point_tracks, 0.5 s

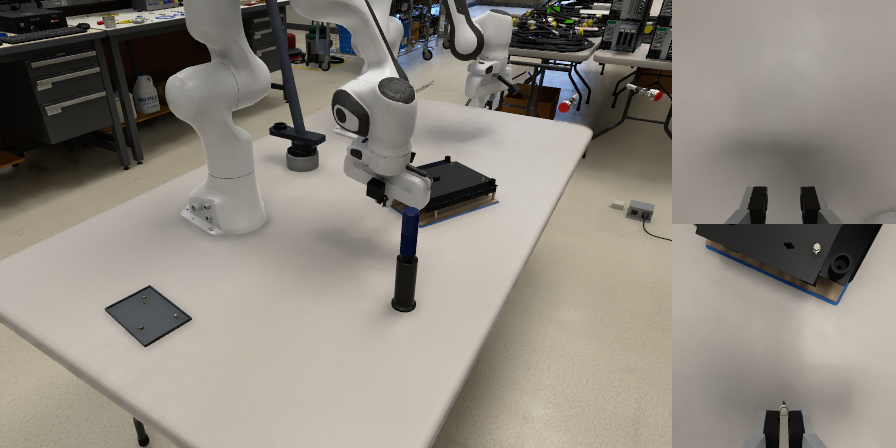R 107 -54 1087, -1 68 73, 81 43 -39, 6. L 504 -403 1617, 1 86 51, -79 32 -52, 24. Camera 1375, -1 -86 -51
0: (387.5, 157.1, 0.999)
1: (377.6, 196.5, 1.092)
2: (387.5, 201.4, 1.082)
10: (491.1, 65.6, 1.556)
11: (481.4, 103.7, 1.606)
12: (489.8, 101.1, 1.629)

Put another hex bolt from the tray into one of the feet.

0: (413.7, 155.1, 1.041)
1: (413.4, 188.0, 1.142)
2: (421.9, 189.3, 1.135)
10: (491.1, 65.6, 1.556)
11: (481.3, 103.6, 1.606)
12: (489.8, 101.1, 1.629)
